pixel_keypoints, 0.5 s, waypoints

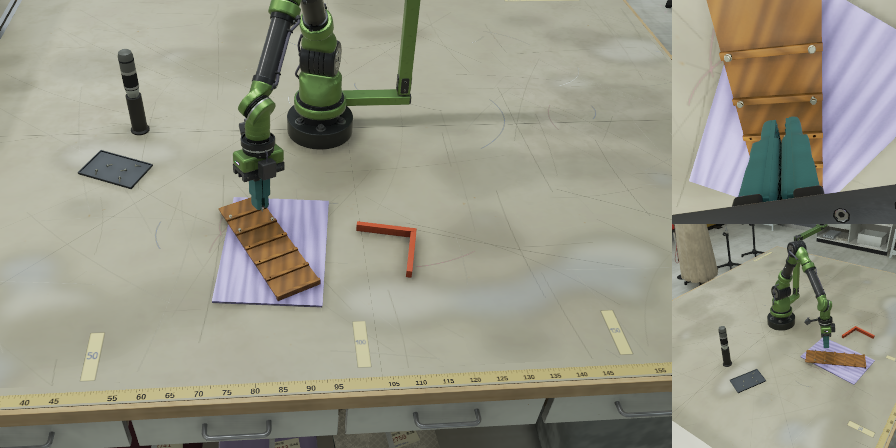R -161 -49 1496, -3 82 57, 83 -30 48, 6. Camera 1079, 2 -73 -68

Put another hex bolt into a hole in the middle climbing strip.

R435409502438486499447481496
